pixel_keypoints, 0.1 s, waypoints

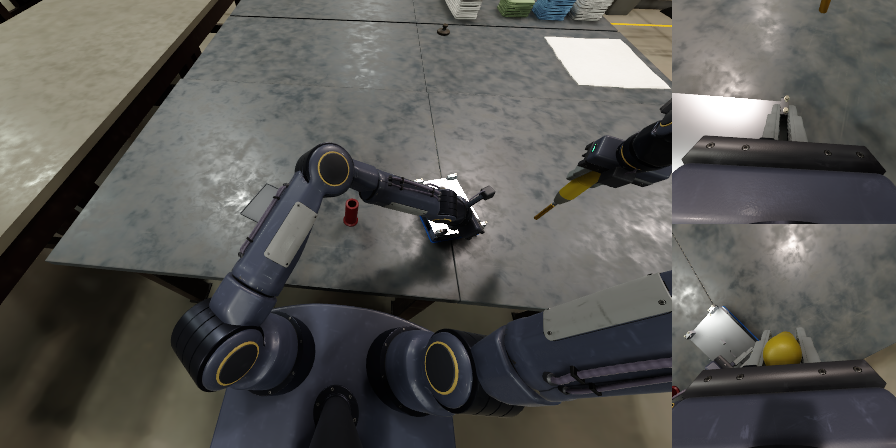R 552 -101 551, 21 15 97, 87 43 -25, 34. L 422 2 739, 75 20 63, 19 85 -50, 10. Base. Camera 691, 0 -51 -86

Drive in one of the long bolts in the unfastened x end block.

R738397531695428517705433533 L622486500641504503638495497 B500501500
